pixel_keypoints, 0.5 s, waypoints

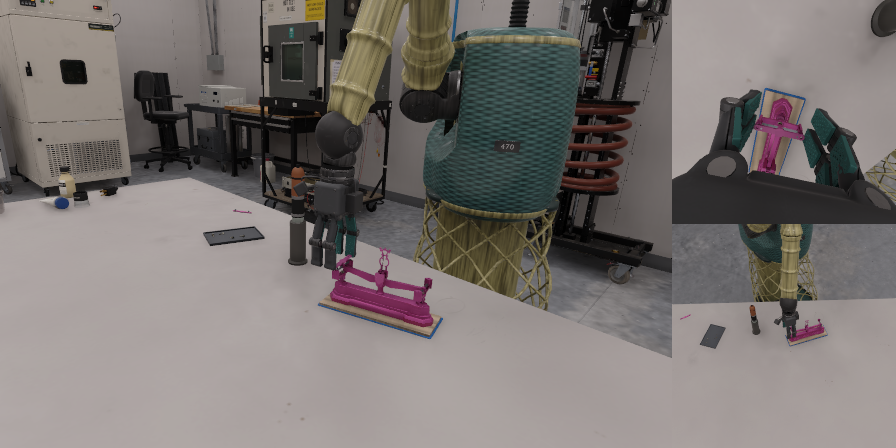R -3 58 865, -4 95 31, 51 -25 83, 67. Camera 429, 3 -95 -32

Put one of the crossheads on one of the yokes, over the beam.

R502455506487552502507536498
